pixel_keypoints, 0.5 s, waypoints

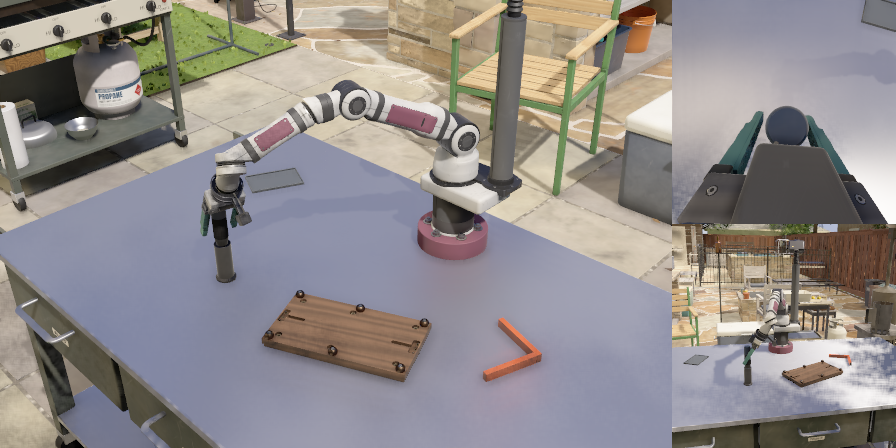R -264 5 1878, -21 52 83, 88 -27 40, 60. Camera 1114, -3 -85 -52

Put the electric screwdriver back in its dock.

R396465478
